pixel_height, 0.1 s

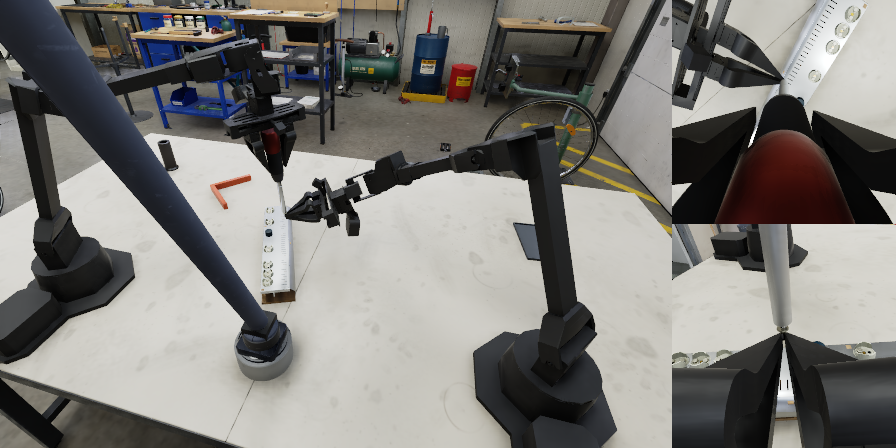R -99 454 628, -92 37 -13, -13 1 99, 2. L -121 320 625, 8 100 0, -84 7 -54, 35. Camera 571, 0 60 80, 100 -1 0

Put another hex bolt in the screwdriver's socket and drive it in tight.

R290215118500500500498 L274162251500503500489
